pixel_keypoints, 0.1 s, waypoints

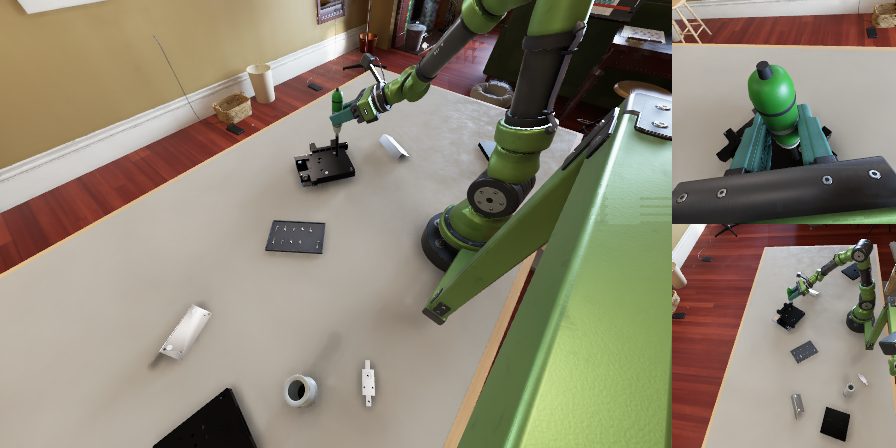R 5 -309 680, -80 6 60, 36 -76 55, 31. Camera 537, 0 -59 -81

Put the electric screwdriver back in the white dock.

R539304477500332493502328469
